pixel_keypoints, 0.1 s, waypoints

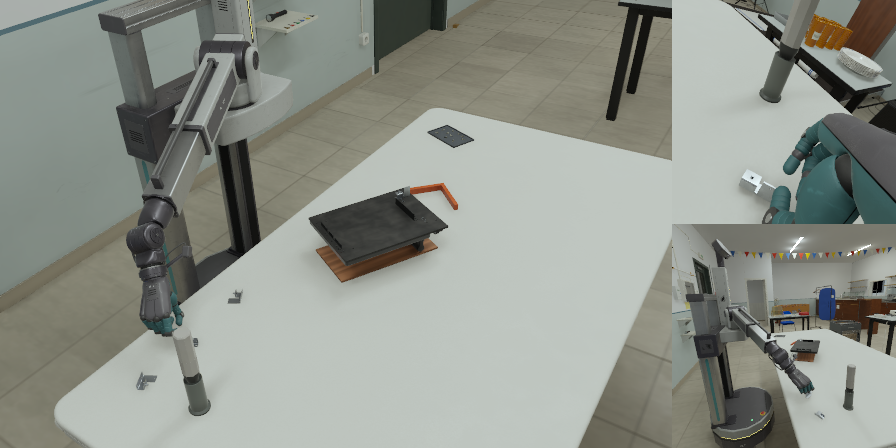R -370 252 1531, 31 79 53, -2 57 -82, 1, tips 17 33 103, 19 62 104, 6 37 87, -9 31 78, -18 32 70. Base. Camera 1103, -4 -82 -57

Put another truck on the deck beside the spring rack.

R320602500344655498343661502t500499500i500500500m500499500r500500499l501500500 B500500500
